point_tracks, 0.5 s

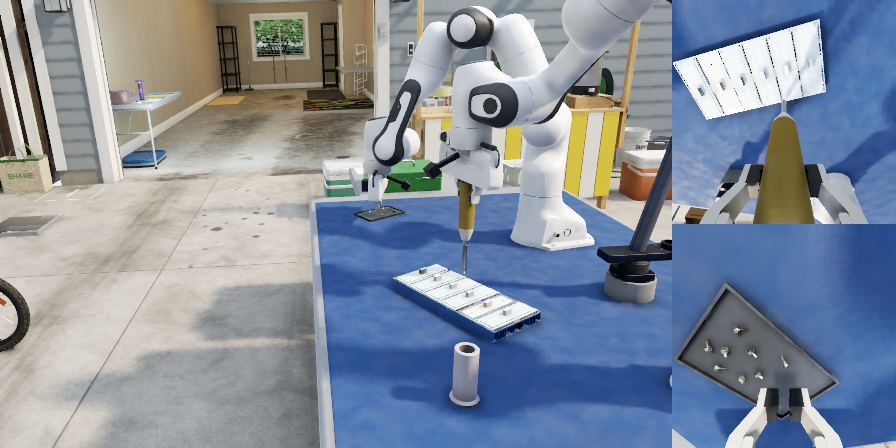R 140 -67 1775, 3 95 32, -22 32 -92, 9. L 295 -65 1191, 3 94 33, -33 -30 89, 35. Camera 1322, -3 -95 -33
0: (376.9, 167.6, 1.736)
1: (377.7, 201.7, 1.788)
2: (376.5, 204.1, 1.761)
10: (469.8, 140.5, 1.151)
11: (460.4, 190.9, 1.215)
12: (473.9, 197.0, 1.166)

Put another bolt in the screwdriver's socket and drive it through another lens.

0: (376.8, 167.5, 1.736)
1: (377.7, 201.6, 1.788)
2: (376.4, 204.1, 1.761)
10: (470.1, 144.7, 1.154)
11: (461.8, 195.2, 1.214)
12: (472.8, 200.4, 1.174)
